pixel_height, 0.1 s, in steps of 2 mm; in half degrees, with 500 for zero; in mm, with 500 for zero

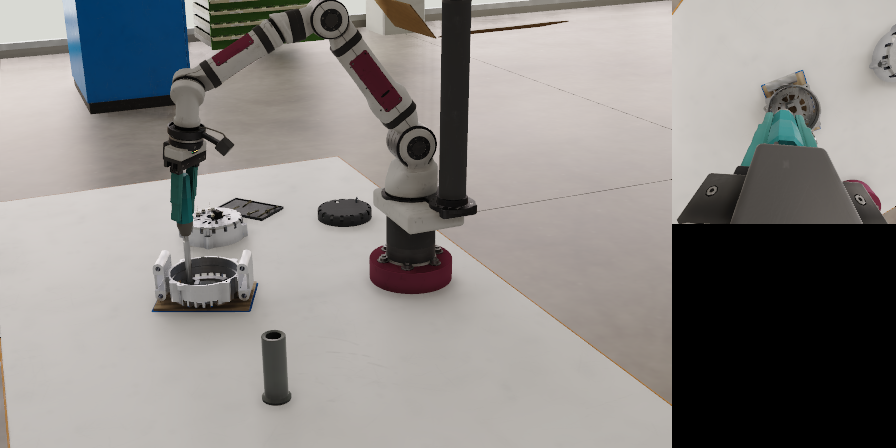R -307 609 1650, -14 99 7, 46 0 89, 31. Camera 1561, -1 36 93, 100 2 0

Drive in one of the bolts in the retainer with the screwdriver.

R185211475500500500469
